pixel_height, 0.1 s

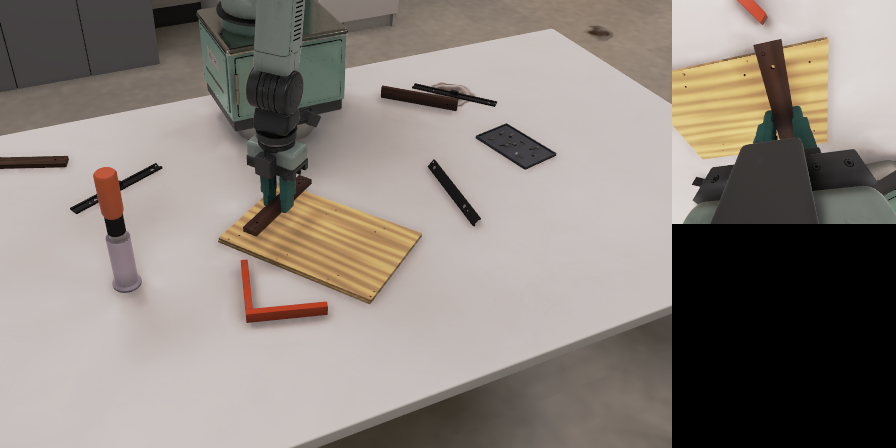R -84 813 1077, 0 100 0, -87 0 49, 26. Camera 884, 1 63 78, 100 -2 0

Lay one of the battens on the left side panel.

R301204061500500500474
